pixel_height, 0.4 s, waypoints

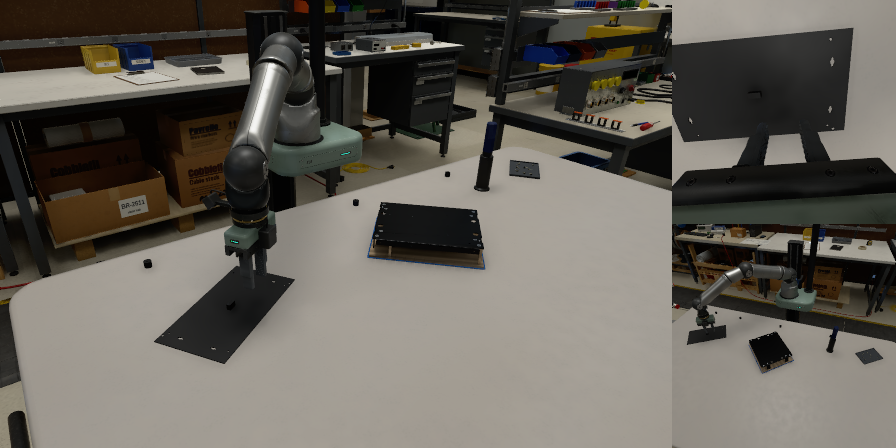R -154 515 778, 0 100 1, 36 -1 93, 38. Base. Camera 576, 0 46 89, 100 -1 0

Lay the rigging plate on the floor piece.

R254275061 B500453500
